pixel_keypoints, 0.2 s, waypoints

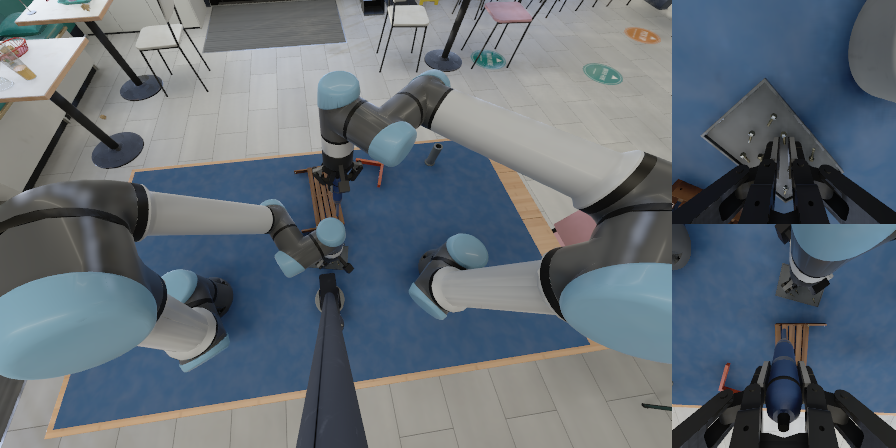R 5 -115 649, 0 43 90, -98 16 -7, 30. L -22 131 839, -4 40 92, -69 65 -31, 9. Camera 843, 0 -43 -90

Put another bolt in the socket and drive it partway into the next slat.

R501395499504438498497440501 L494536500492553503495548498
